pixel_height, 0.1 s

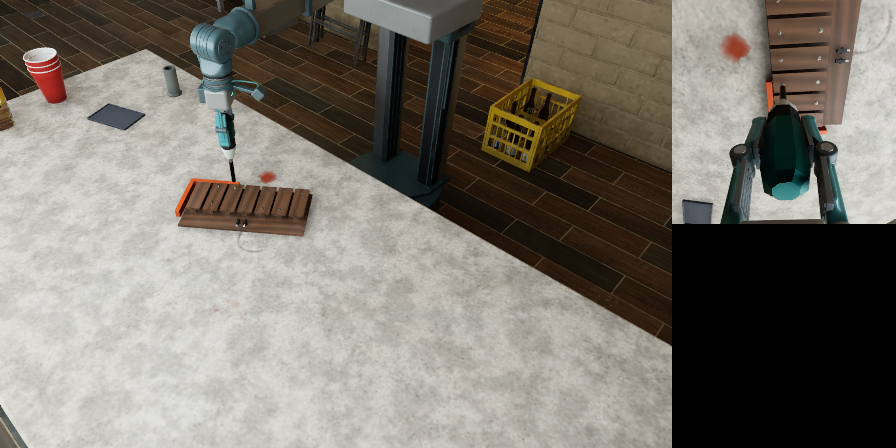R -263 749 1120, 0 100 -2, -13 -2 -99, 33. Base. Camera 936, 0 68 73, 100 0 0

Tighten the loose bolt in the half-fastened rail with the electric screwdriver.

R227136181500500500482
